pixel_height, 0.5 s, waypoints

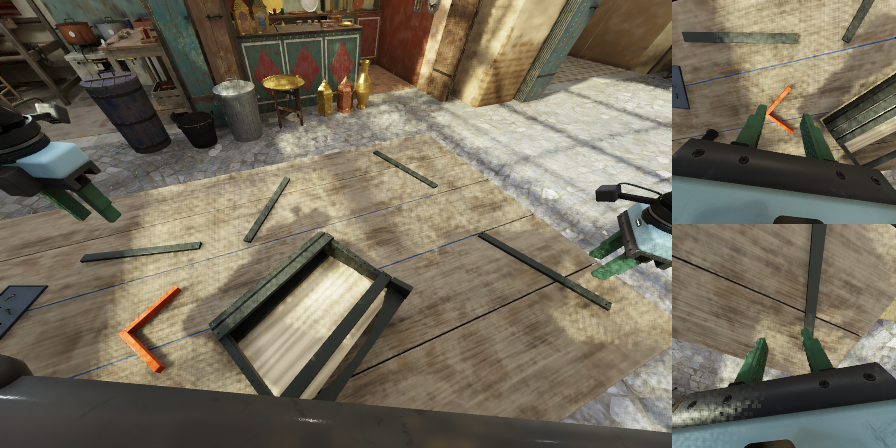R 532 390 237, 0 100 -1, 55 0 84, 46. L -415 278 268, 0 100 1, 100 0 -7, 46. Base. Head 4 49. Camera 535, 0 75 66, 100 0 0

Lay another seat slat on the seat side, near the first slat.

R613269107501524499500 L094212257500500500500
